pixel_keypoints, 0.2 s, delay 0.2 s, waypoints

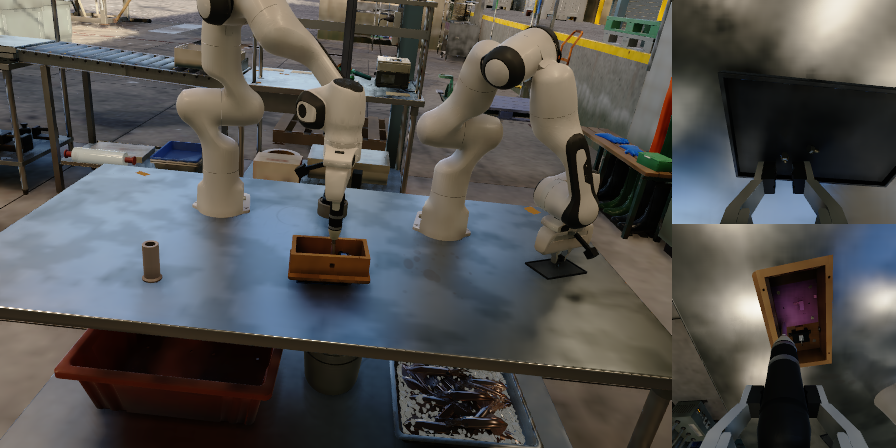R 4 -55 1311, -8 91 41, 14 -39 91, 34. L 660 101 1599, -9 89 44, -88 13 -45, 14. Camera 1460, 9 -91 -40

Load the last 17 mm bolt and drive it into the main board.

R505395501499471504502461498 L731495500715550499725547501
